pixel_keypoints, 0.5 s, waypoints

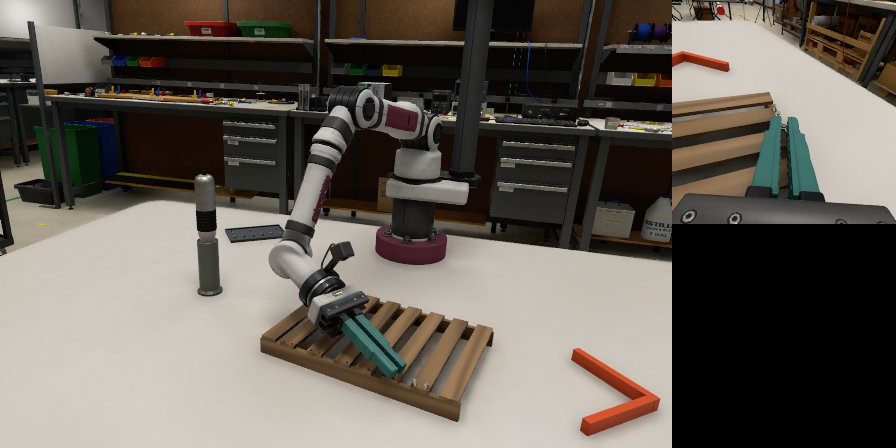R 76 190 657, 61 56 -55, -75 19 -64, 6. Camera 428, 3 -95 -31

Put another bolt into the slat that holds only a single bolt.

R500620500562701503546713497
